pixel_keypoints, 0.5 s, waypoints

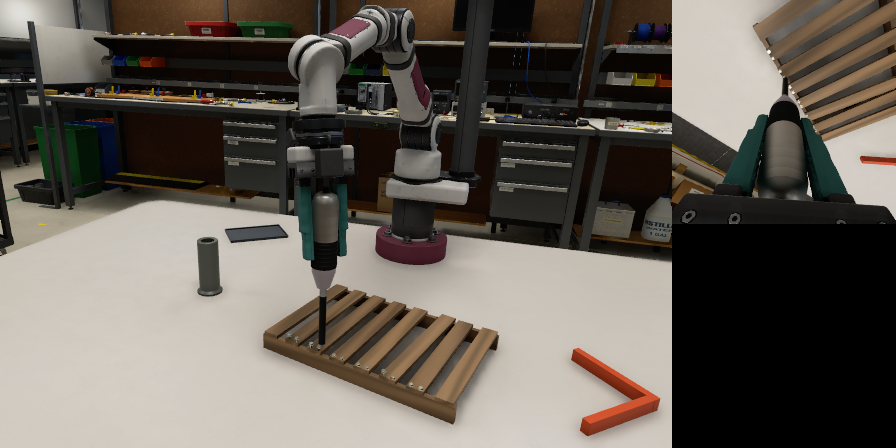R -15 34 665, 4 99 14, 92 -9 38, 36. Camera 428, 3 -95 -31

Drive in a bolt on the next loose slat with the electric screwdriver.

R481406501469541504500535499
